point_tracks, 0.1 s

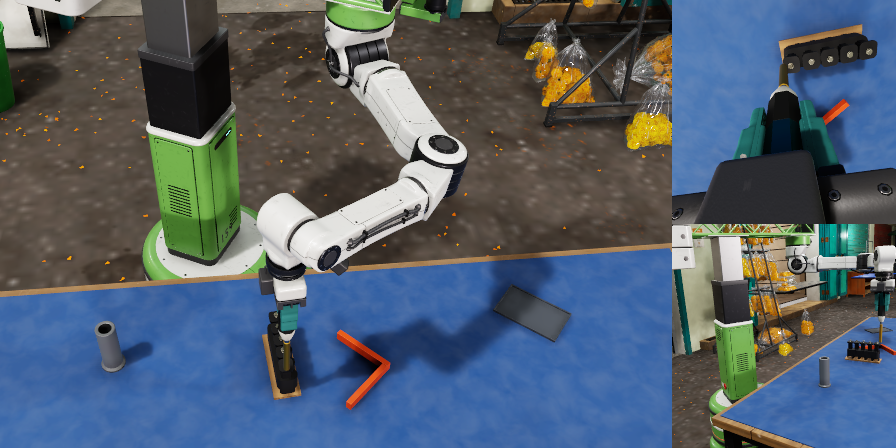R -86 161 1320, -5 73 69, -22 -68 70, 30. Base. Camera 1275, 5 -73 -68
0: (286.0, 267.6, 1.238)
1: (288.4, 325.2, 1.303)
2: (283.6, 303.7, 1.338)
base: (0.000, 0.000, 0.000)

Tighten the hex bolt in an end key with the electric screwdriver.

0: (286.1, 268.1, 1.240)
1: (287.0, 319.1, 1.315)
2: (285.1, 310.5, 1.329)
